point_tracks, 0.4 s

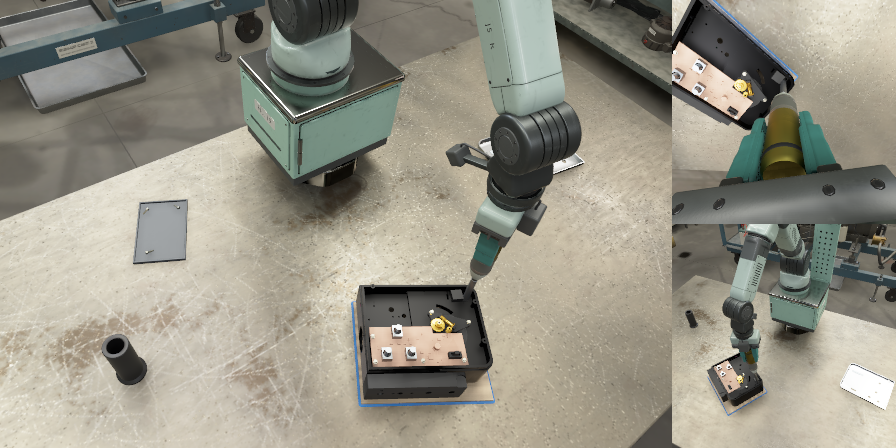R 230 32 747, 3 59 81, 58 -67 47, 33. Camera 829, 8 -60 -80
0: (510.0, 193.7, 0.650)
1: (481.7, 257.3, 0.735)
2: (497.2, 232.5, 0.759)

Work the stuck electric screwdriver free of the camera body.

0: (510.9, 195.6, 0.649)
1: (487.0, 250.4, 0.743)
2: (493.1, 240.6, 0.752)
